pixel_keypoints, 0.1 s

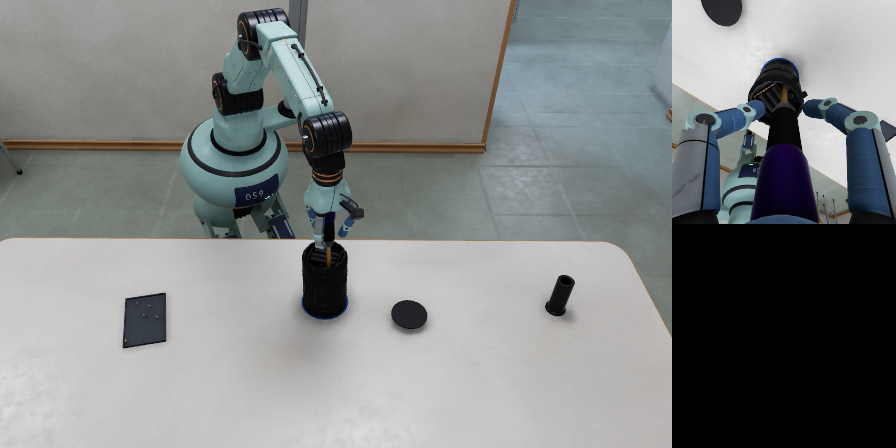R -18 20 1258, -1 74 68, -98 12 -14, 46, tips 0 -31 147, 27 15 147, -26 16 146. Base. Camera 1109, 1 -75 -66

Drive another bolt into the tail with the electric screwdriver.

R491458509505519508478524508t500500500i499500500m500500500 B500500500
